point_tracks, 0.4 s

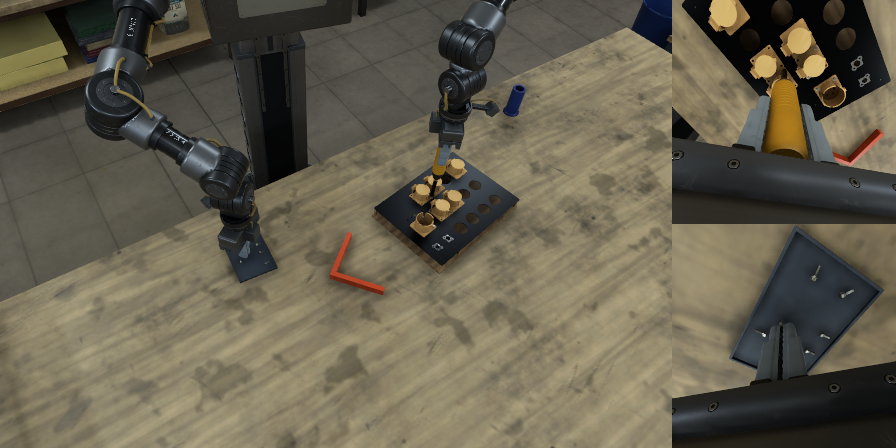R -221 66 1224, -3 60 80, 34 -74 57, 2. L 250 -164 1199, -3 60 80, -11 79 -60, 30. Base. Camera 1047, 3 -60 -80
0: (236.7, 220.0, 1.128)
1: (241.1, 253.8, 1.217)
2: (245.1, 246.8, 1.230)
10: (452.0, 114.2, 1.103)
11: (441.3, 161.2, 1.184)
12: (441.1, 146.0, 1.214)
base: (0.000, 0.000, 0.000)

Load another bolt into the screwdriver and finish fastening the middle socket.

0: (237.8, 206.5, 1.106)
1: (246.5, 243.9, 1.191)
2: (248.8, 237.2, 1.204)
10: (451.5, 115.9, 1.108)
11: (440.7, 158.0, 1.198)
12: (440.6, 151.9, 1.210)
